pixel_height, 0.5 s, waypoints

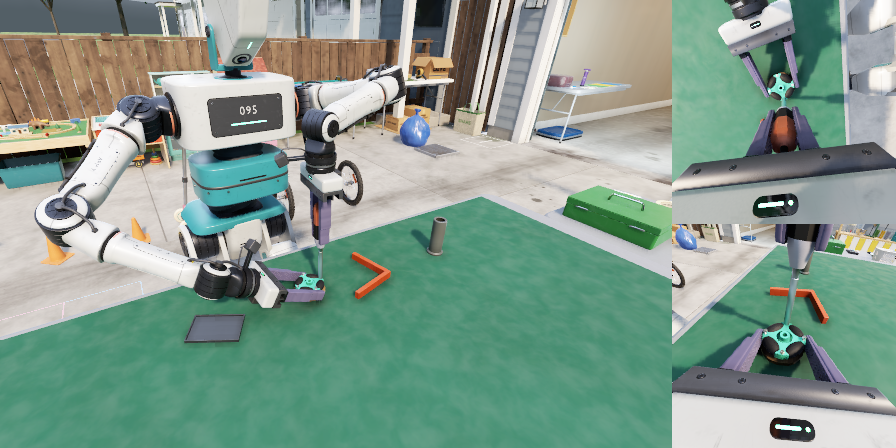R -56 565 697, 71 46 53, 59 2 -81, 77. L -28 425 715, 0 100 1, -45 -1 90, 30. Base. Camera 583, 1 48 88, 100 -2 0

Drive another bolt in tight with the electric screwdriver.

R308286014499500501490 L319231165500500500490 B500500500
